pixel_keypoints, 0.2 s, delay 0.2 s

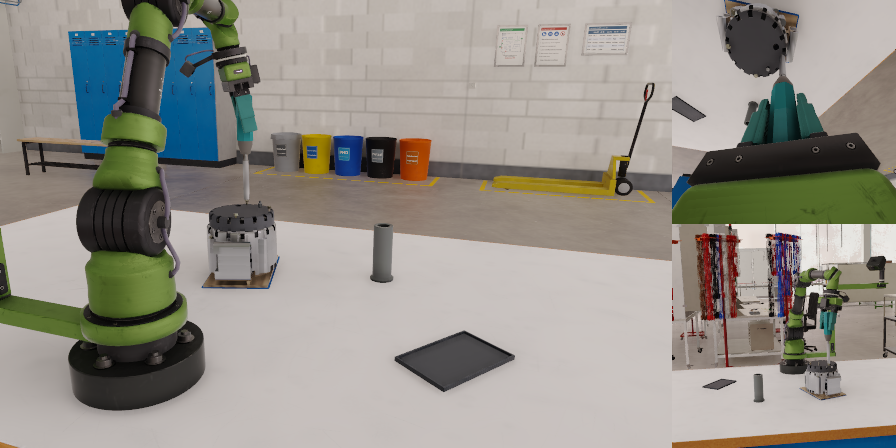R -184 -205 1067, 19 93 31, -34 -24 91, 36. Camera 383, 1 -97 -26

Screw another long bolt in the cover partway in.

R396265501412354516410352486
